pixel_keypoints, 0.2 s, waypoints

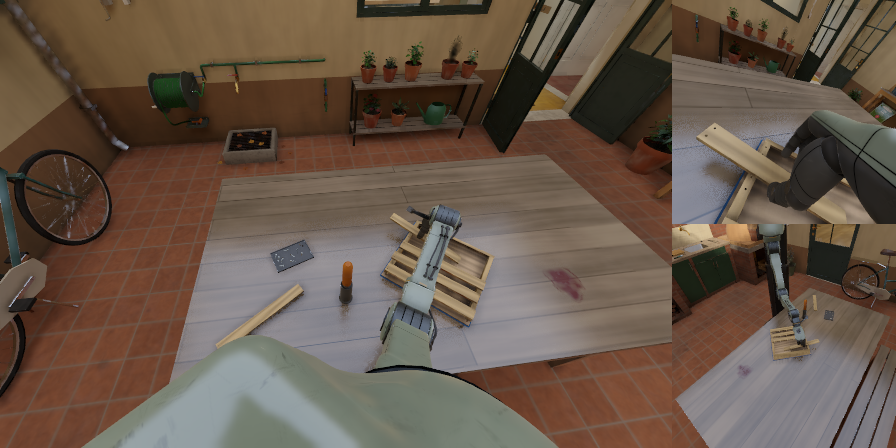R 345 24 988, -13 54 83, 61 -61 50, 28, tips 19 24 149, 20 89 150, 8 53 90, -13 48 80. Base. Head 50 50. Camera 845, 0 -64 -77

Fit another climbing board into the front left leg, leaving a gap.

R600481501585512504589504498t500500500i500500500m500500500r500500499 B500500500 E499500
